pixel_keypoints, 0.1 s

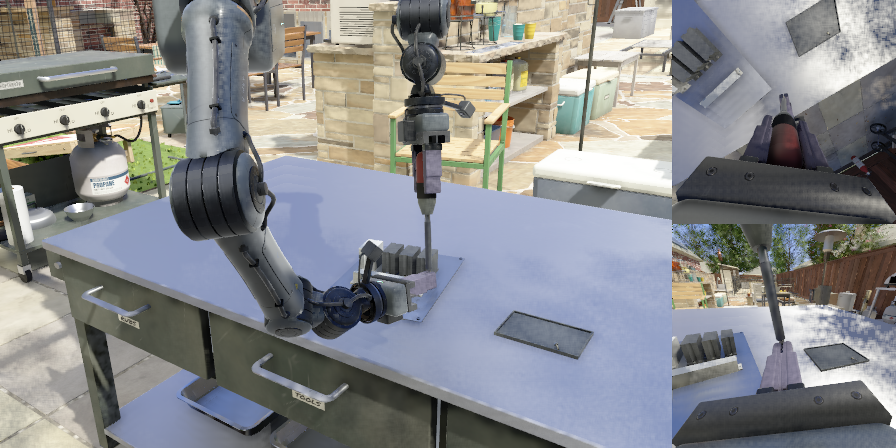R 162 100 1119, 79 -19 58, 60 6 -80, 2. L 160 -66 1105, 5 99 11, 26 10 -96, 34. Base. Camera 601, -3 -93 -36

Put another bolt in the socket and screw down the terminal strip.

R539602499586580499593582502 L586340500593443511586442490 B500500500
